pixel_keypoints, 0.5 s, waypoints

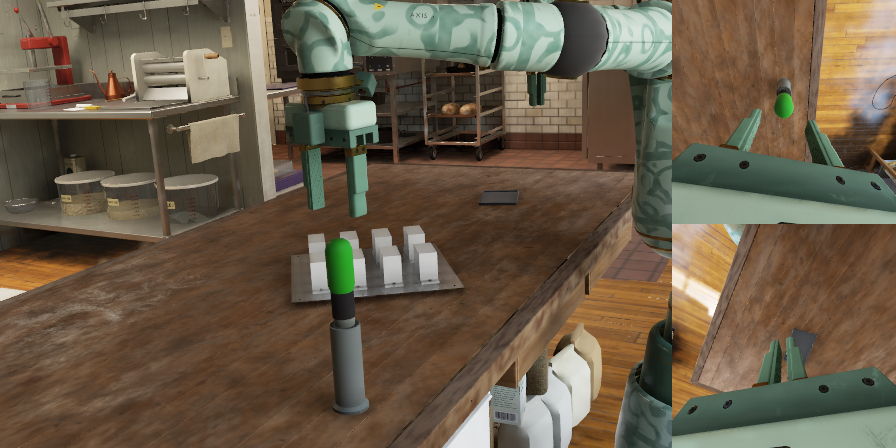R 477 -294 1828, 7 96 25, -97 13 -20, 9. L 0 -26 927, 8 96 26, 69 14 -71, 62. Base. Camera 476, -7 -97 -25

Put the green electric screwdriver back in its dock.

R698238500705314500692316500 L490298496522453495476443496
